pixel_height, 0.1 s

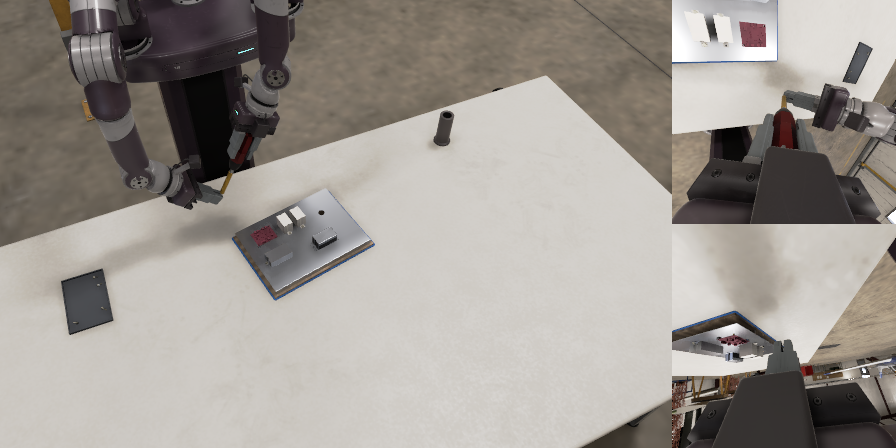R -280 1106 929, 62 72 29, -42 -1 91, 2. L -207 981 961, -42 89 -20, -81 -46 -36, 30. Base. Camera 1193, 1 79 61, 100 -2 0

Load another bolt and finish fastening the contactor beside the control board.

R213195088500500500498 L239151212499500501470 B500500500
